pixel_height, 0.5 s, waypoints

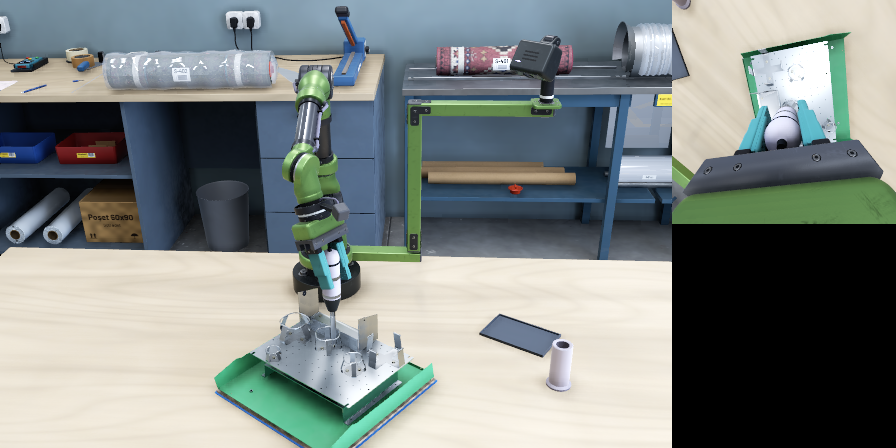R -28 671 1189, 25 94 -23, -66 -1 -75, 38. Camera 907, -2 42 91, 100 4 0

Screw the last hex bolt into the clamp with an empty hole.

R334278233500500500490
